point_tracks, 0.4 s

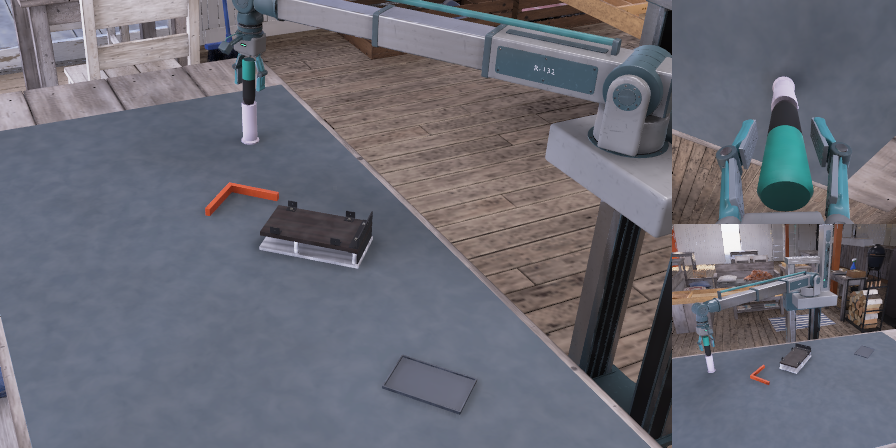R -226 -371 2308, -5 85 52, -83 -33 46, 58. Base. Camera 1097, 2 -84 -54
0: (249.0, 37.3, 2.245)
1: (260.6, 85.3, 2.290)
2: (237.2, 77.6, 2.326)
base: (0.000, 0.000, 0.000)

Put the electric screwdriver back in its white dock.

0: (248.0, 23.5, 2.227)
1: (260.8, 72.4, 2.270)
2: (235.3, 64.2, 2.308)
